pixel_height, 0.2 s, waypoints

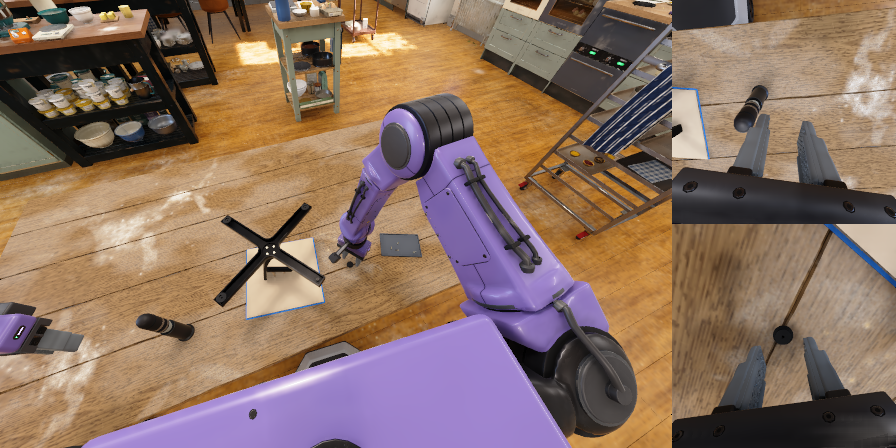R 56 709 336, 0 100 0, -83 0 55, 42. L -511 468 48, 1 100 1, -100 1 -9, 32. Base. Camera 750, 0 83 56, 100 0 0

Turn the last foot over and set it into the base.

R350259035 L059343282 B500500500
